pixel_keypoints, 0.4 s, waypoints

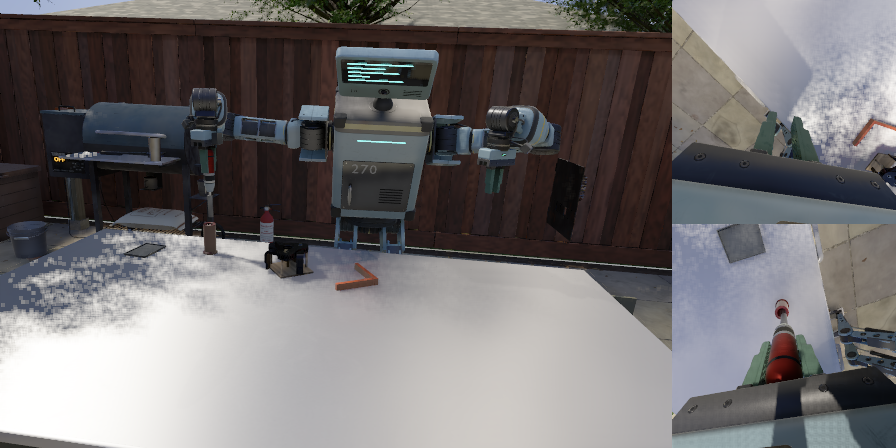R -403 -177 1408, -3 96 28, 26 -26 93, 34. L 474 -106 1349, -4 96 28, -86 10 -49, 22. Base. Camera 522, 5 -96 -28

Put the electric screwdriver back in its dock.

R370362498369420509373419487 L660387500
